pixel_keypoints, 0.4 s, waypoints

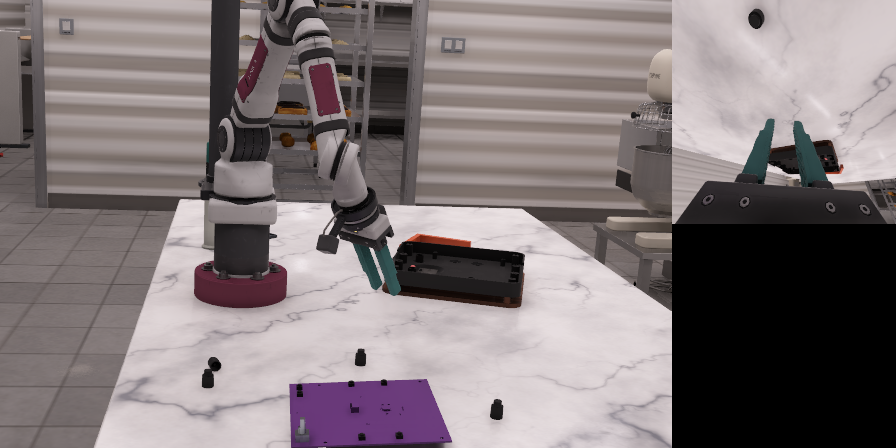R 77 95 1408, 30 77 57, -73 -20 66, 27. Camera 498, 5 -97 -22

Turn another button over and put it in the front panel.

R497566444535666436515652442
